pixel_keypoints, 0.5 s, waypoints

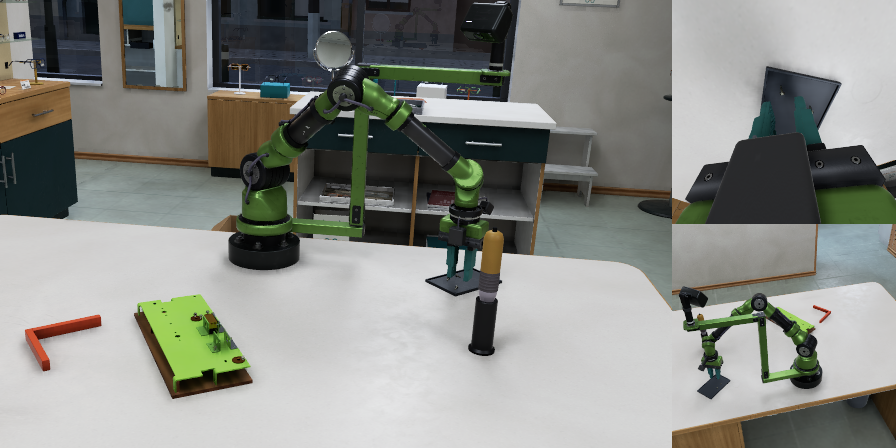R 272 107 1576, -3 95 32, -85 -19 49, 27. Camera 612, 4 -95 -31

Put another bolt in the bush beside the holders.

R626510504628589506614583501
